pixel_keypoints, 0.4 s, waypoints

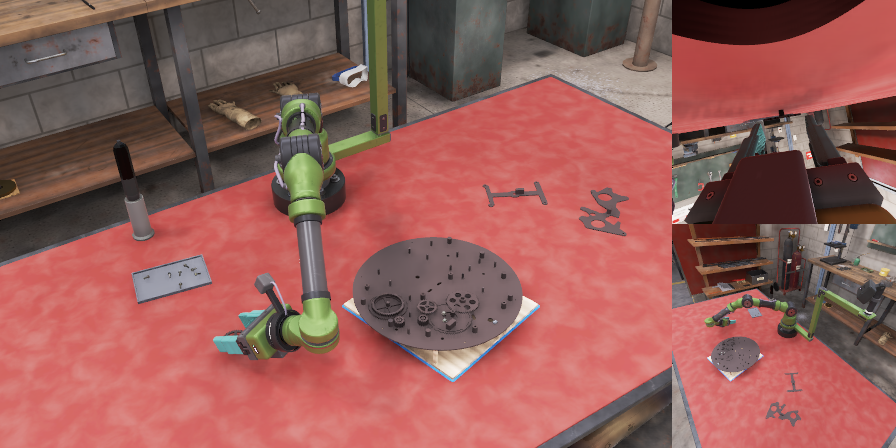R -180 192 1258, -71 12 70, -55 52 -65, 59. Camera 917, -6 -80 -59

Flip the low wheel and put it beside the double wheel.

R442662504413645502386683505
